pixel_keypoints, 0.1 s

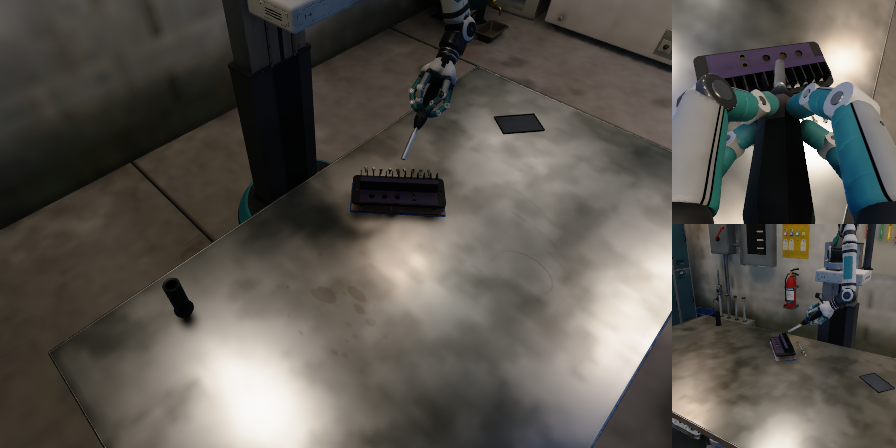R 249 -327 1264, -42 91 -1, -47 -21 86, 27, tips 0 -20 143, 16 -5 144, 10 17 143, -15 18 145, -23 -8 144. Base. Camera 973, -1 -65 -76

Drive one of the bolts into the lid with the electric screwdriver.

R597273537590329538582330523t497521486i485511490m479480480r522464464l539515465 B500500500
